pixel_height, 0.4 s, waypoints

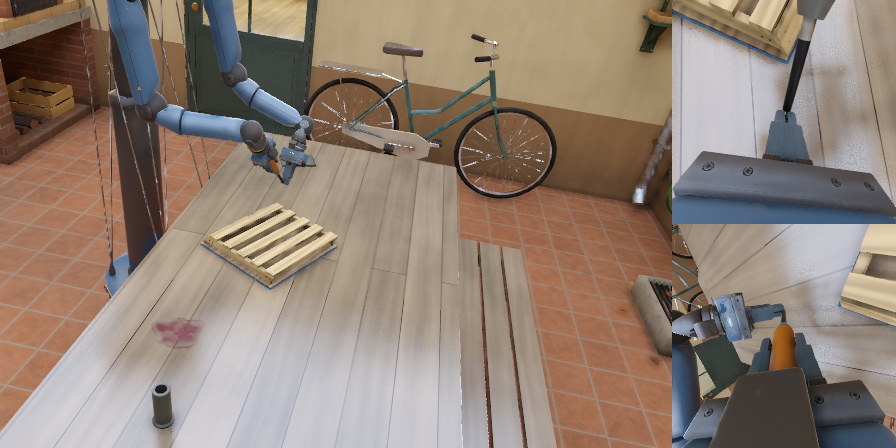R -125 883 1731, 27 77 58, -22 64 -74, 30. L -77 998 1832, -23 83 -51, -91 0 42, 2. Base. Camera 1065, 6 54 84, 99 -12 0

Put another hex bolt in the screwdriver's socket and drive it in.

R271164183500500500471 L284180067500500500515 B500500500
